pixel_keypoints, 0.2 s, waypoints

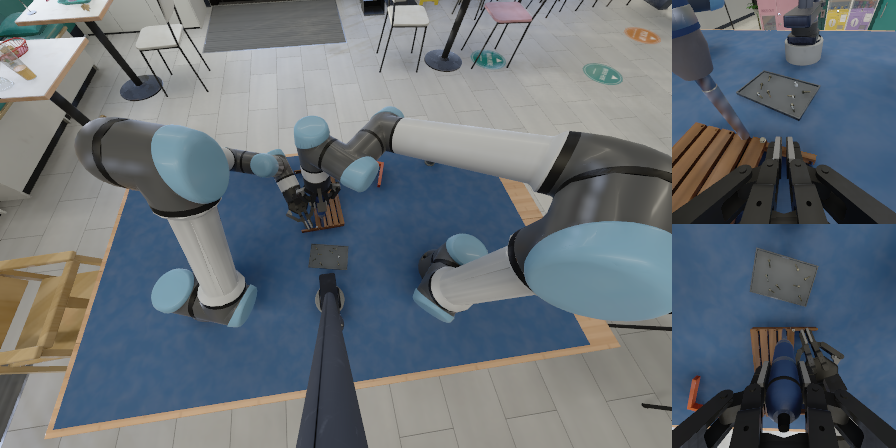R -52 -73 726, 0 43 90, -98 16 -7, 30. L -112 -4 889, 43 89 16, -89 45 -12, 5. Camera 842, 0 -43 -90

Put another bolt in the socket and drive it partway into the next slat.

R480429493487463493480465496 L457457502467500502475494504
